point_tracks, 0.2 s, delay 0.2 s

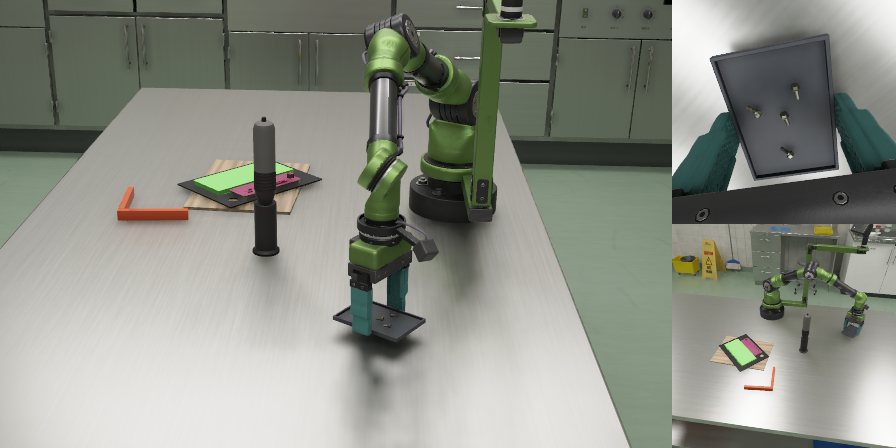R 64 133 1470, 0 93 38, -60 30 -74, 78. Camera 712, 1 -92 -38
0: (380.1, 238.1, 1.424)
1: (396.8, 301.0, 1.506)
2: (359.1, 325.4, 1.434)

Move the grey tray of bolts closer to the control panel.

0: (379.9, 207.3, 1.487)
1: (395.2, 269.5, 1.568)
2: (360.7, 290.9, 1.497)
